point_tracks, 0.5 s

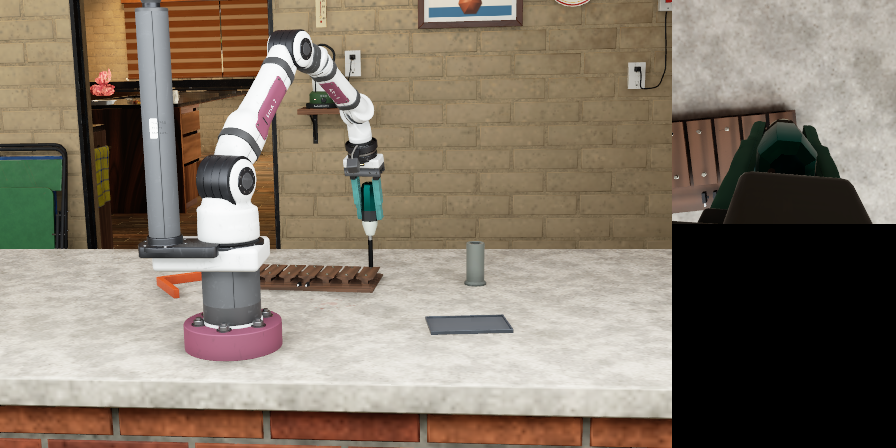R 76 -23 1983, 13 89 44, 93 4 -37, 33. Camera 487, -2 -98 -18
0: (362.8, 163.0, 1.930)
1: (357.9, 212.1, 1.992)
2: (380.5, 212.9, 1.973)

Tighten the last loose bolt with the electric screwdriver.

0: (362.8, 164.3, 1.931)
1: (364.9, 213.6, 1.987)
2: (373.5, 214.0, 1.979)
